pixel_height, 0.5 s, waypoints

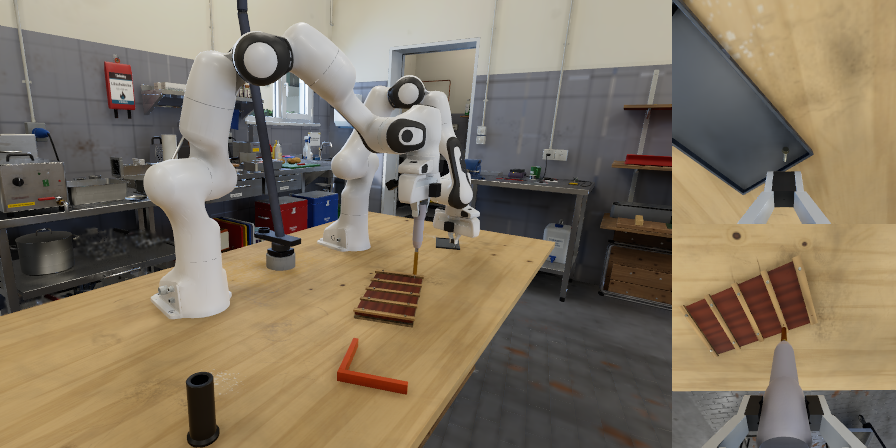R 243 219 1091, 1 100 -1, 59 0 80, 34. L 491 429 1538, 0 100 0, 61 0 -80, 0. Camera 464, 1 23 97, 100 -2 0

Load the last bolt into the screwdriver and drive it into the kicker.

R418215229500500500490 L455242026
